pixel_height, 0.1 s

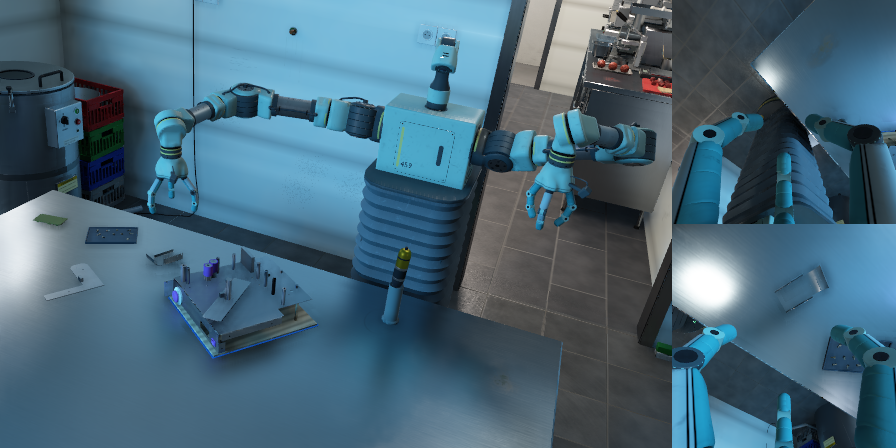R -385 877 1738, 4 100 -3, -97 4 24, 117, tips 0 -67 147, 57 33 147, -58 33 147. L 594 663 1436, 0 100 1, -50 1 -86, 55, tips 0 36 146, 31 -18 147, -31 -18 147. Base. Camera 1025, 5 46 89, 99 -11 0

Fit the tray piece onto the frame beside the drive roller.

R175224101501470503484t500505500i490494500m510494500 L543218361500500500501t500500500i500499499m500500500 B500500500
